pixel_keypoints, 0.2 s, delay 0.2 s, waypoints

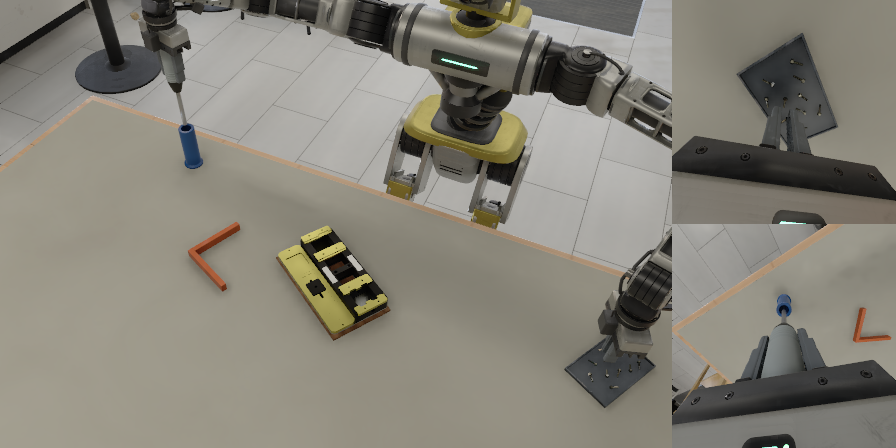R -366 -340 1360, 0 68 74, 75 48 -44, 38. L 516 241 1138, 0 67 74, -12 73 -67, 10. Base. Camera 1799, 0 -68 -74

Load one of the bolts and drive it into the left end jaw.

R327196497331264495344276498 L793636499772702498769677501 B500500500
